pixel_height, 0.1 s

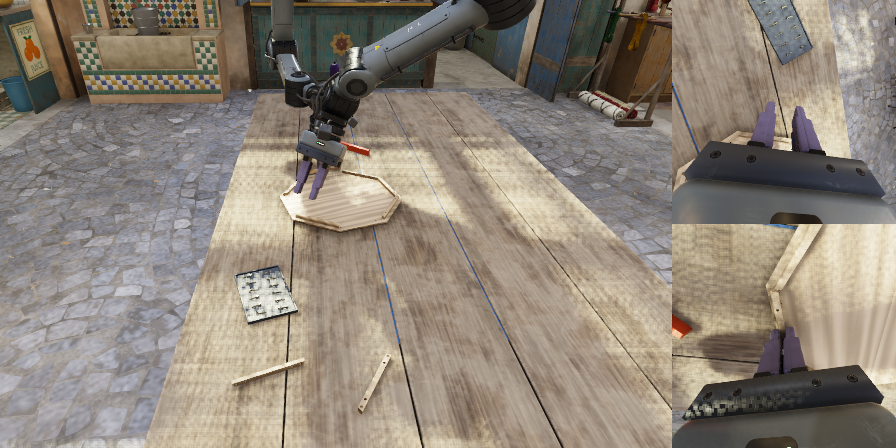R -35 558 1188, 0 100 0, 35 0 -94, 8. L -62 461 855, -35 87 -36, -91 -23 35, 26. Base. Camera 595, 0 54 84, 100 -1 0

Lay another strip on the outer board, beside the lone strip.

R322167032500500500493 B500500500
